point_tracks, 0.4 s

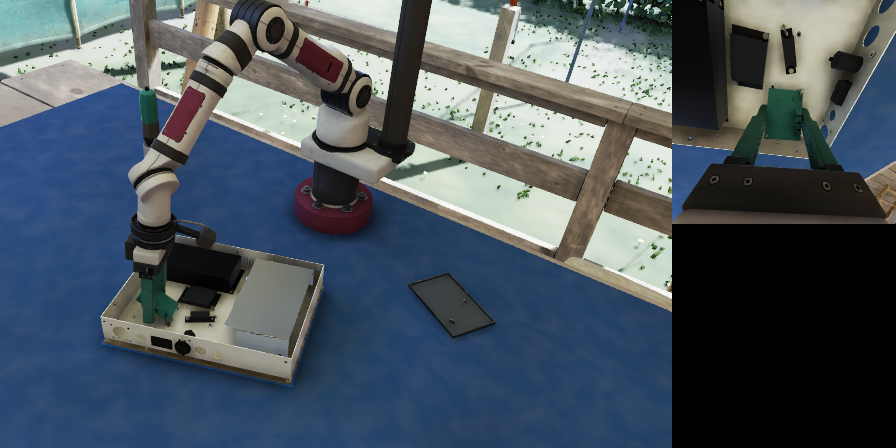R -305 136 1018, -16 82 55, -8 54 -84, 45. Camera 768, 9 -81 -58
0: (153.2, 246.7, 0.952)
1: (159.6, 291.5, 1.045)
2: (146.8, 317.0, 0.990)

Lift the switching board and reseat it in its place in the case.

0: (153.0, 245.3, 0.950)
1: (159.0, 291.3, 1.041)
2: (147.1, 314.8, 0.991)
